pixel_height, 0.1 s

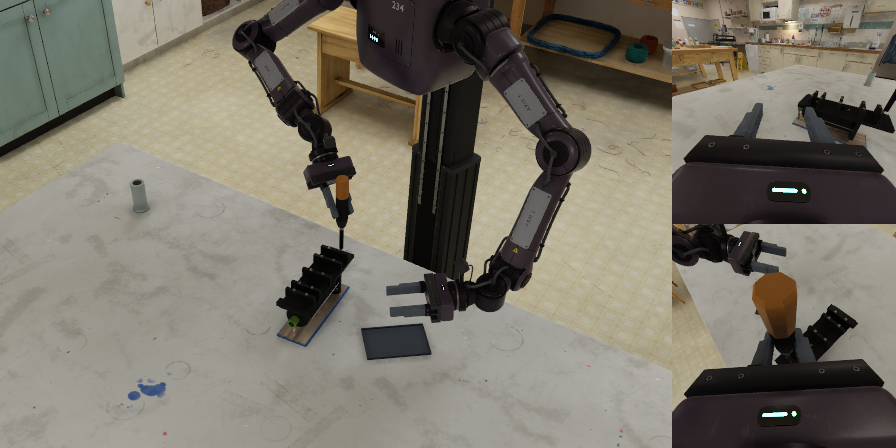R 28 1097 1481, 32 64 -70, -91 1 -41, 28. L 138 1163 1248, -100 8 -6, -5 6 100, 60. Base. Camera 1332, 1 61 79, 100 -1 0

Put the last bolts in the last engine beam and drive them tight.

R340214223502500502473 L393301167500500500500 B500500500
